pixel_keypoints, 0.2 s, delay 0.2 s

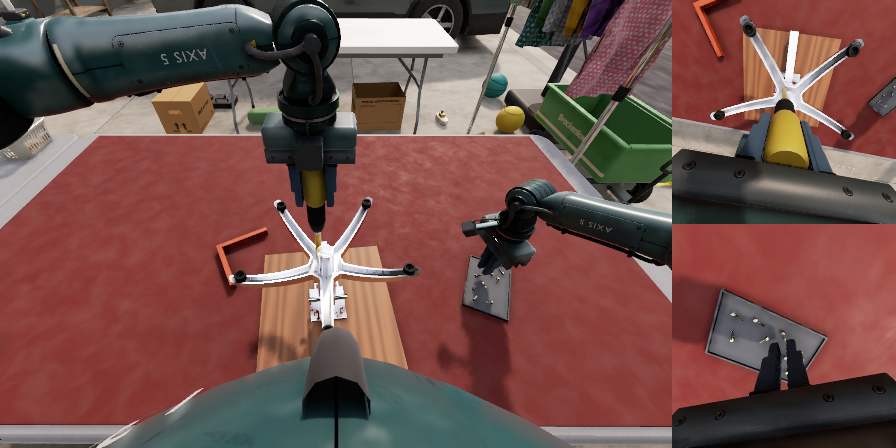R 345 99 669, 0 68 73, -24 -71 66, 9. L -31 -40 433, 0 70 72, 100 1 0, 34. Base. Head 0 47. Camera 597, 0 -68 -73

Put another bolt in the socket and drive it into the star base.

R667516516650575510641557517 L473340496484456496471456496 B500500500
